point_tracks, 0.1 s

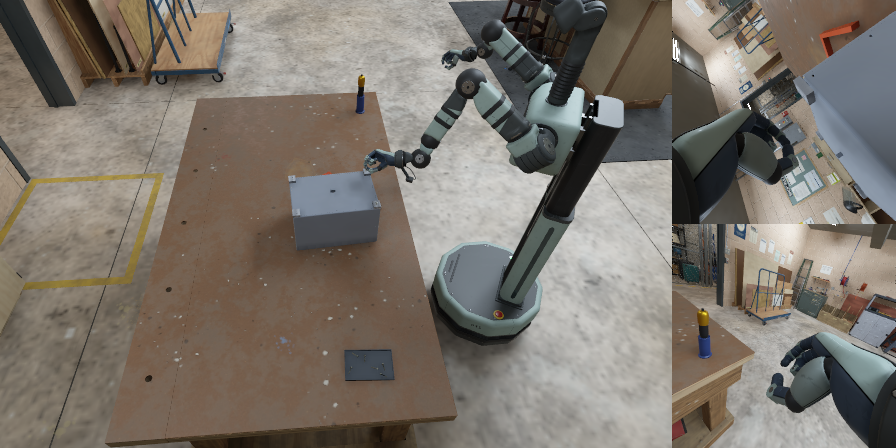R 503 -737 1964, -59 56 58, -32 -82 47, 5, tips 14 26 91, 15 52 92, 5 36 62, -8 34 55. L 104 -200 1521, -86 52 -5, 45 70 -55, 0, tips 15 -33 90, 16 -44 92, 6 -37 59, -9 -34 52. Base. Camera 1251, 0 -67 -75
0: (462.2, 44.8, 1.894)
1: (443.7, 67.2, 1.958)
2: (441.3, 63.7, 1.969)
3: (0.014, 0.026, 0.091)
4: (0.015, 0.052, 0.092)
5: (0.005, 0.036, 0.062)
6: (-0.008, 0.034, 0.055)
10: (391.9, 151.0, 1.526)
11: (365.1, 169.6, 1.515)
12: (362.4, 166.1, 1.526)
13: (0.015, -0.033, 0.090)
14: (0.016, -0.044, 0.092)
15: (0.006, -0.037, 0.059)
16: (-0.009, -0.034, 0.052)
base: (0.000, 0.000, 0.000)

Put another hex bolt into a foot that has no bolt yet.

0: (461.8, 44.8, 1.891)
1: (443.4, 67.2, 1.955)
2: (441.0, 63.8, 1.967)
3: (0.015, 0.027, 0.091)
5: (0.005, 0.036, 0.063)
10: (391.3, 152.0, 1.526)
11: (364.5, 170.6, 1.515)
12: (361.8, 167.1, 1.526)
13: (0.015, -0.035, 0.089)
14: (0.016, -0.043, 0.091)
15: (0.006, -0.037, 0.058)
16: (-0.009, -0.034, 0.051)
base: (-0.001, -0.020, -0.021)
